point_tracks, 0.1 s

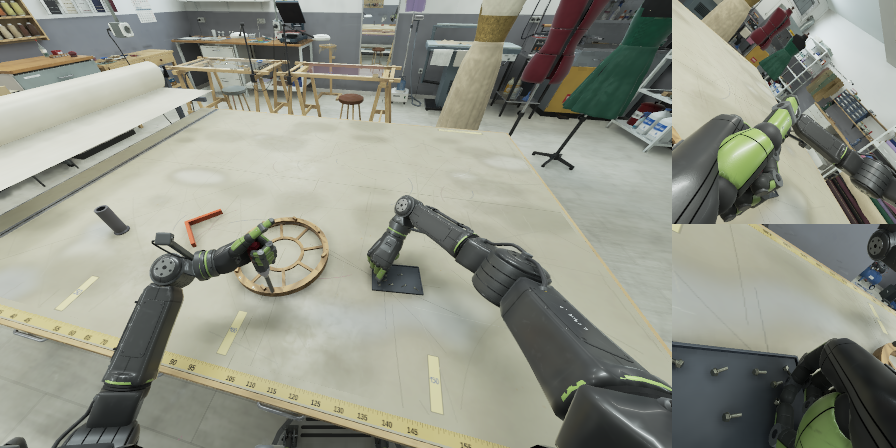R 144 160 699, -4 74 67, -64 49 -59, 0, tips 18 41 104, 19 54 106, 6 45 63, -10 41 57, -21 41 52. L -121 73 478, 93 28 -25, -38 69 -62, 0, tips 65 -95 79, 23 -33 66, 5 -32 67, -11 -31 67, -29 -45 76. Base. Head 0 45. Camera 1366, 0 -70 -71
0: (389.2, 248.7, 0.618)
1: (382.9, 272.2, 0.705)
2: (379.6, 276.2, 0.693)
3: (0.018, 0.041, 0.104)
4: (0.019, 0.054, 0.106)
5: (0.006, 0.045, 0.063)
6: (-0.010, 0.041, 0.057)
7: (-0.021, 0.041, 0.052)
10: (232.7, 240.1, 0.508)
11: (275.8, 260.9, 0.472)
12: (280.8, 253.5, 0.484)
13: (0.065, -0.095, 0.079)
14: (0.023, -0.033, 0.066)
15: (0.005, -0.032, 0.067)
16: (-0.011, -0.031, 0.067)
17: (-0.029, -0.045, 0.076)
base: (0.000, 0.000, 0.000)
head: (0.001, 0.787)

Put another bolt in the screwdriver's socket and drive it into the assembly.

0: (389.5, 248.3, 0.617)
1: (383.1, 271.8, 0.704)
2: (379.7, 276.0, 0.692)
3: (0.018, 0.044, 0.104)
4: (0.020, 0.050, 0.105)
6: (-0.010, 0.043, 0.056)
7: (-0.021, 0.041, 0.051)
10: (232.4, 239.8, 0.507)
11: (275.7, 260.8, 0.471)
12: (280.7, 253.5, 0.484)
13: (0.064, -0.096, 0.079)
14: (0.022, -0.036, 0.061)
15: (0.005, -0.036, 0.060)
16: (-0.012, -0.034, 0.061)
17: (-0.029, -0.045, 0.074)
